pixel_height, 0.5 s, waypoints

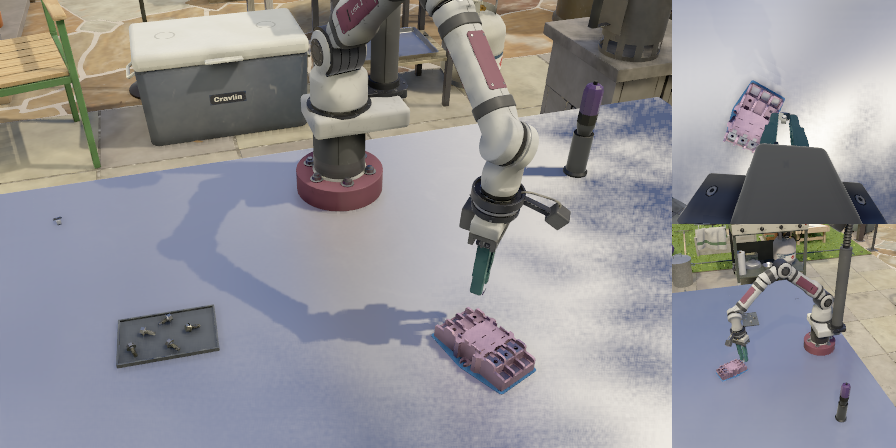R 204 661 750, -2 100 8, 48 -6 88, 16. Camera 744, -1 59 80, 100 1 0

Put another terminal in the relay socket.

R460308071490547501497
